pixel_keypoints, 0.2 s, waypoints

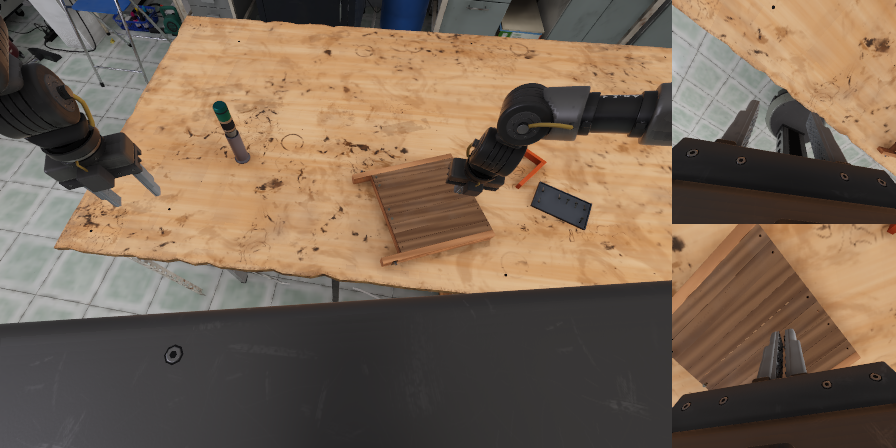R 320 -91 739, 9 20 97, 97 19 -13, 6. L -373 -56 535, 0 44 90, 95 -29 15, 60. Base. Camera 725, 0 -44 -90

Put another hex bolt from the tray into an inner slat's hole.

R621429493601459489608461492 L249389500 B500500500
